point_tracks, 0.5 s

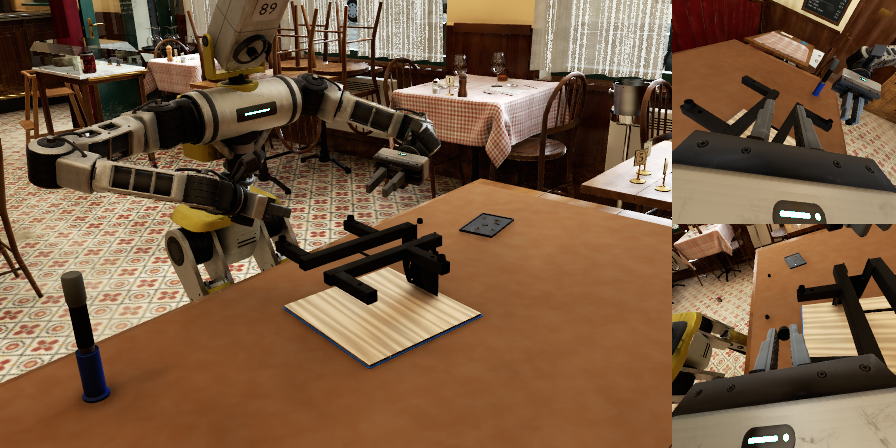R -115 -28 1380, 65 16 74, 71 23 -67, 17. L 88 -73 1345, -53 53 -66, -84 -25 48, 28. Base. Camera 690, -4 -93 -37
0: (236.7, 199.5, 1.291)
1: (274.7, 208.0, 1.392)
2: (286.0, 211.8, 1.368)
10: (404.7, 160.4, 1.425)
11: (367.7, 184.9, 1.357)
12: (388.0, 190.1, 1.334)
base: (0.000, 0.000, 0.000)

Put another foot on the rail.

0: (270.8, 205.6, 1.275)
1: (312.5, 187.9, 1.358)
2: (319.2, 189.9, 1.344)
10: (384.9, 165.1, 1.471)
11: (340.6, 173.5, 1.404)
12: (357.3, 177.9, 1.373)
